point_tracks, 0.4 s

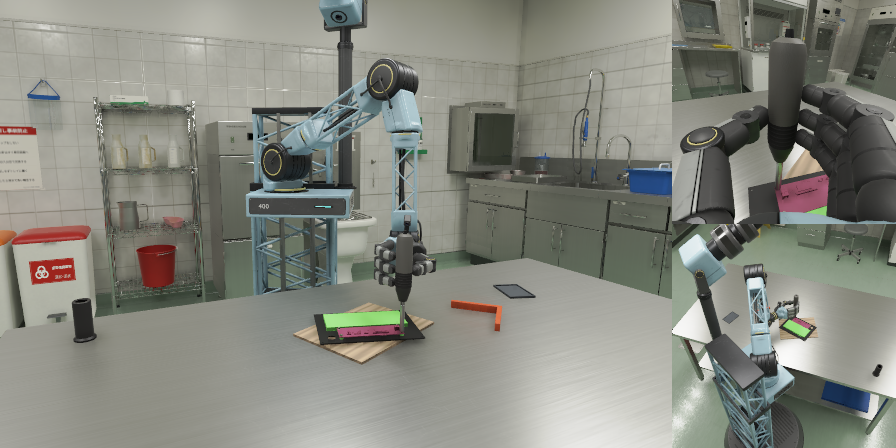R 153 101 1015, -15 16 -97, -99 -5 15, 31, tips 0 -29 176, 30 26 177, 0 26 177, -30 25 177. Base. Camera 444, 0 -98 -17
0: (402.8, 255.2, 1.132)
1: (413.9, 268.3, 1.011)
2: (391.2, 266.9, 1.019)
3: (0.000, -0.029, 0.176)
4: (0.030, 0.026, 0.177)
5: (0.000, 0.026, 0.177)
6: (-0.030, 0.025, 0.177)
base: (0.000, 0.000, 0.000)

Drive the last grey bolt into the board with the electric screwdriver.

0: (402.5, 256.5, 1.131)
1: (410.1, 269.6, 1.012)
2: (394.2, 268.6, 1.017)
3: (0.000, 0.000, 0.164)
4: (0.030, 0.012, 0.173)
5: (0.000, 0.010, 0.171)
6: (-0.030, 0.009, 0.172)
